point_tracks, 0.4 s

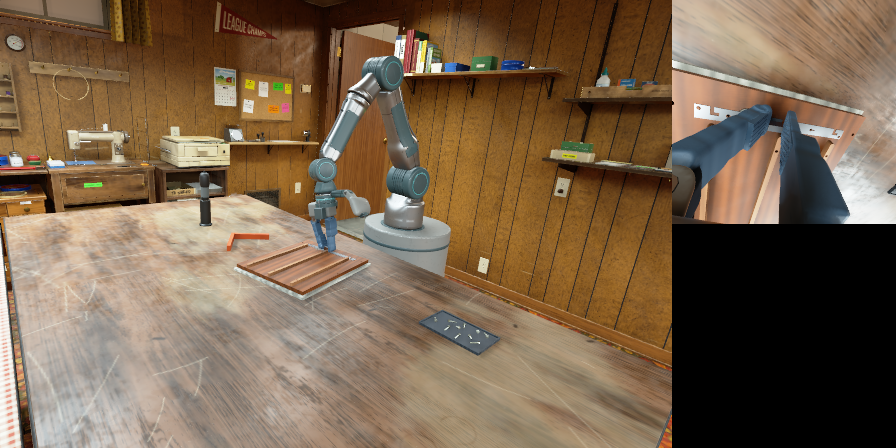R -18 75 1231, 10 98 16, 80 2 -60, 17. Base. Camera 1213, 7 -96 -28
0: (325.8, 209.7, 1.212)
1: (325.0, 245.9, 1.243)
2: (334.1, 246.5, 1.220)
base: (0.000, 0.000, 0.000)

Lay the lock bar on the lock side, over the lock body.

0: (326.0, 209.5, 1.211)
1: (323.7, 245.7, 1.246)
2: (336.4, 246.5, 1.214)
